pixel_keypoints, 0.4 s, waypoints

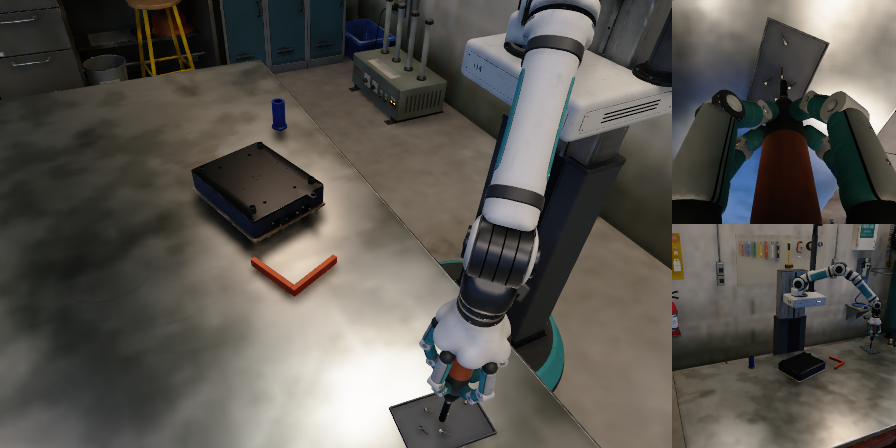R 176 220 719, -3 76 65, -26 63 -74, 30, tips 0 -21 145, 21 -7 145, 14 19 146, -14 20 145, -22 -7 146. Base. Camera 773, 2 -76 -65

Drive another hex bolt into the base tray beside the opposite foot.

R637646499621708491619739506t500519489i474512483m478476479r521476479l529511480 B500500500
